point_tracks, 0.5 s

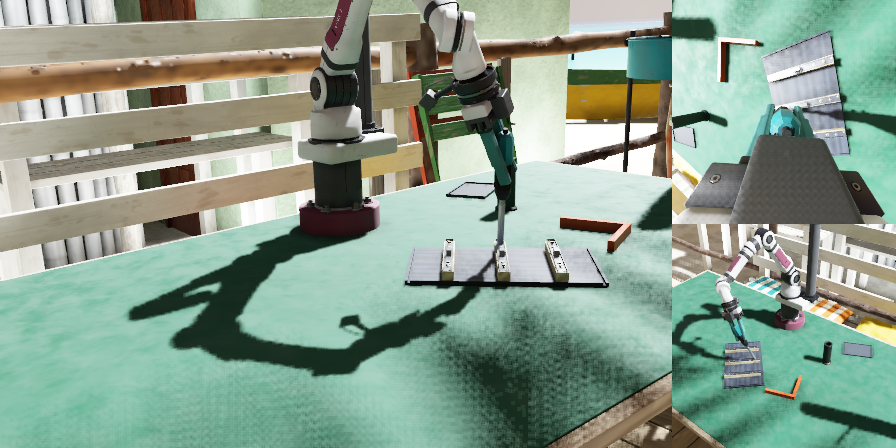R 277 -86 1140, 41 81 42, -44 57 -69, 27. Camera 396, -5 -96 -26
0: (482.1, 104.7, 1.090)
1: (509.7, 162.7, 1.156)
2: (501.9, 177.8, 1.123)

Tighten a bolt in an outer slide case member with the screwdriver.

0: (482.4, 112.6, 1.069)
1: (508.8, 172.3, 1.132)
2: (505.3, 179.8, 1.119)
